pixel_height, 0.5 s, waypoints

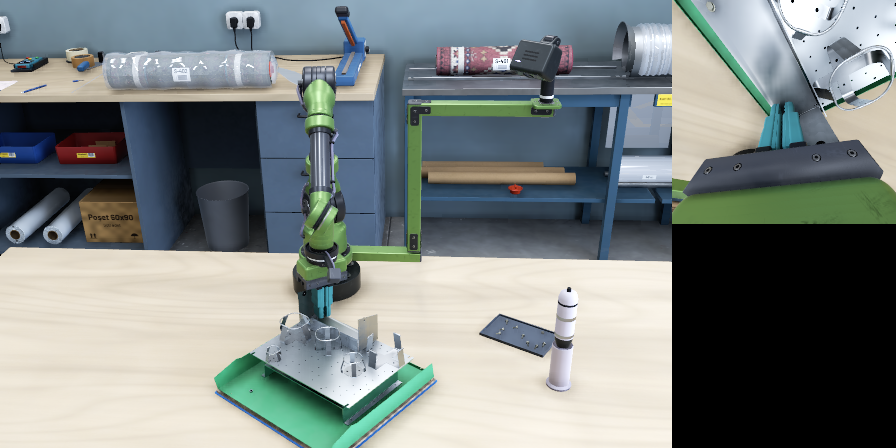R -61 812 1304, -4 100 1, -88 -3 -47, 6. Camera 907, -2 42 91, 100 4 0

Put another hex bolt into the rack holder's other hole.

R322310094500500501494
